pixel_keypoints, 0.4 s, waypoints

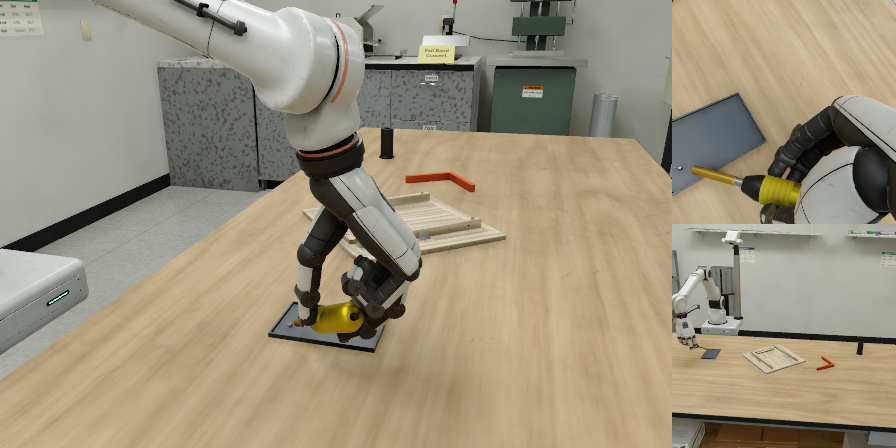R -7 106 654, -38 86 34, 90 27 33, 25, tips 22 43 176, 34 91 178, 8 88 178, -15 61 79, -31 59 72. Base. Camera 1167, -1 -94 -34

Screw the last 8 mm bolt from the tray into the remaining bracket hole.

R538528496481647510504655505t501524492i498487496m500487495r500500500l501501500
